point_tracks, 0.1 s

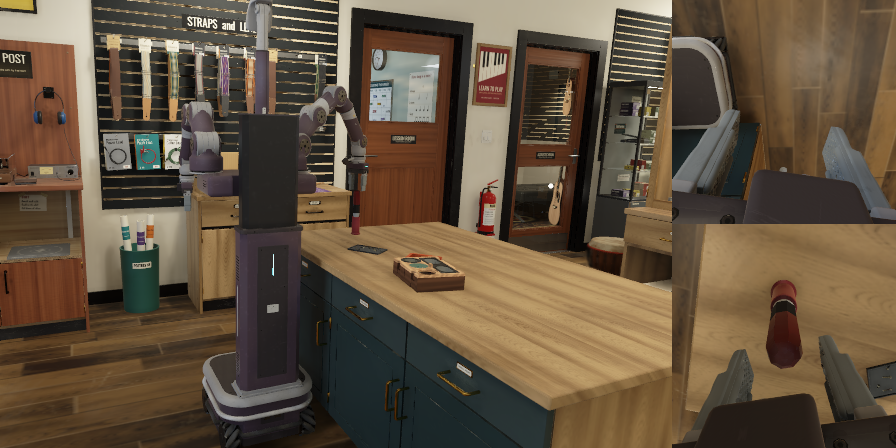R 103 -176 2613, -3 98 19, 80 14 -58, 58. L -704 -80 2552, -3 98 19, -23 -19 96, 72. Base. Camera 554, 3 -98 -19
0: (357.2, 162.2, 2.589)
1: (349.7, 186.1, 2.635)
2: (362.9, 187.7, 2.590)
10: (186.3, 181.0, 2.529)
11: (187.2, 204.7, 2.596)
12: (186.5, 207.8, 2.508)
base: (0.000, 0.000, 0.000)

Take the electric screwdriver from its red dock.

0: (356.8, 168.2, 2.594)
1: (349.4, 191.9, 2.640)
2: (362.5, 193.7, 2.595)
10: (186.3, 181.0, 2.529)
11: (187.3, 204.7, 2.596)
12: (186.5, 207.8, 2.508)
